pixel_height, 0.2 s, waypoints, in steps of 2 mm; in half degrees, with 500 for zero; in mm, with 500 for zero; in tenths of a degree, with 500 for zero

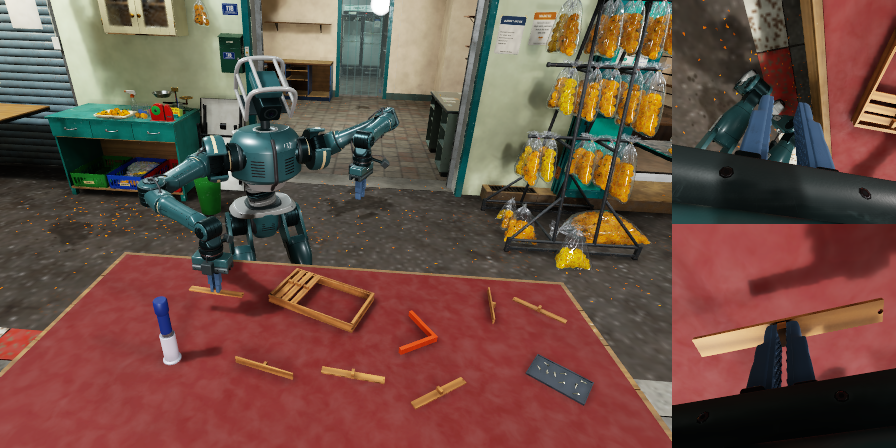R -350 761 1000, -1 100 0, 99 1 -16, 7. L 108 589 1359, 0 100 0, -47 0 -88, 21. Base. Camera 1625, 1 47 88, 100 -3 0

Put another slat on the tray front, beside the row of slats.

R215286432500500500493 L359194518500500500500 B501513490
